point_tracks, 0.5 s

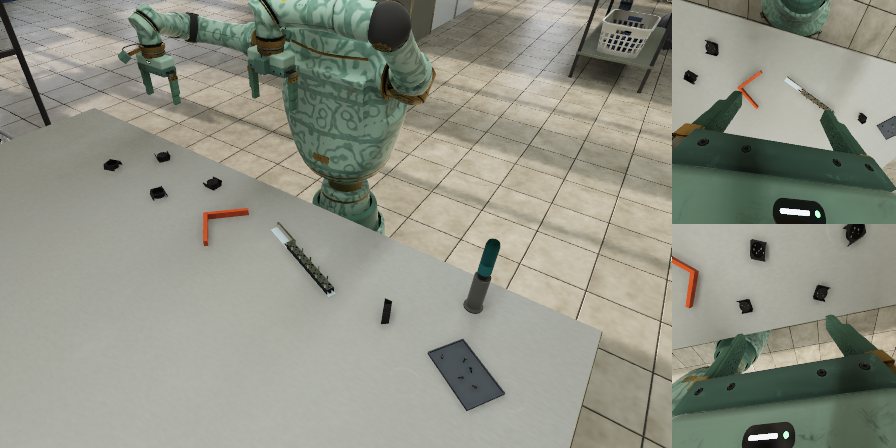R -522 -389 1379, -3 77 63, -83 -37 42, 110. L -157 -316 1153, -3 77 63, 83 37 -42, 110. Base. Camera 866, 3 -77 -63
0: (153.1, 53.8, 1.303)
1: (176.8, 99.5, 1.352)
2: (147.8, 88.6, 1.406)
10: (269.9, 49.7, 1.078)
11: (293.2, 104.7, 1.126)
12: (253.3, 91.5, 1.180)
base: (0.000, 0.000, 0.000)

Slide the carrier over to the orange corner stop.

0: (153.4, 53.7, 1.302)
1: (177.1, 99.4, 1.351)
2: (148.1, 88.5, 1.405)
10: (270.6, 49.9, 1.077)
11: (293.8, 104.9, 1.126)
12: (253.8, 91.6, 1.180)
base: (0.000, -0.018, 0.000)
